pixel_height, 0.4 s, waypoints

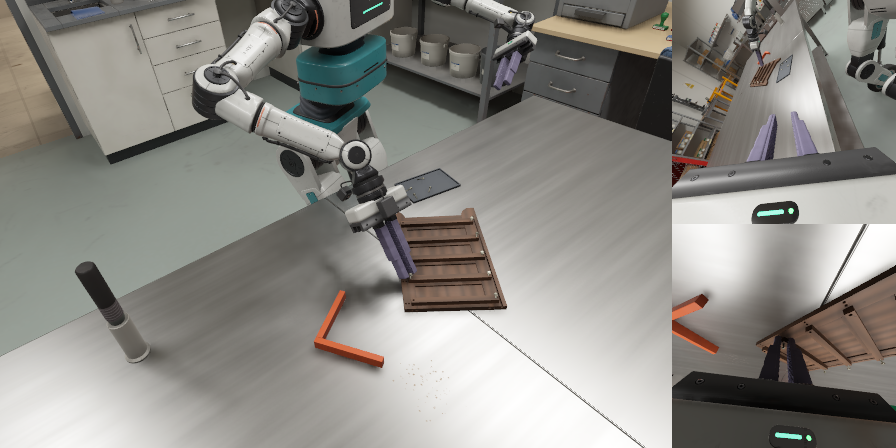R 91 671 645, 36 80 -49, 79 2 61, 12. L 470 579 1331, -42 41 -81, -53 61 59, 27. Base. Camera 703, -5 64 77, 100 8 0

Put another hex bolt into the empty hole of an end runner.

R406265045499503501509 L502082124
